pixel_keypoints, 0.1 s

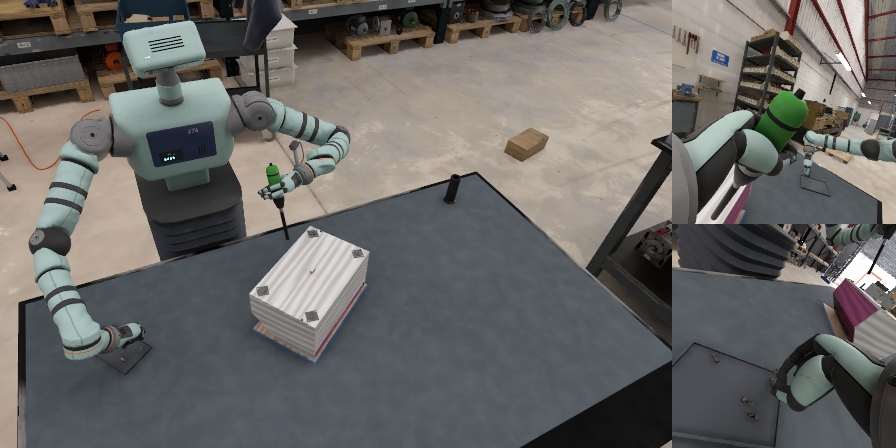R -546 318 1228, -20 60 77, 73 -44 53, 0, tips 15 34 90, 16 45 91, 6 37 54. L -202 -85 1250, -93 37 8, -10 -43 90, 0, tips 13 -35 102, 17 -40 104, 4 -37 101. Base. Camera 1151, 5 -72 -69

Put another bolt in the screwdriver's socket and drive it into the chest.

R291640488295672490302667490t500505497i501496497m500501499 L454431493415455499414458499t507482492i498521487m500501499 B500500500
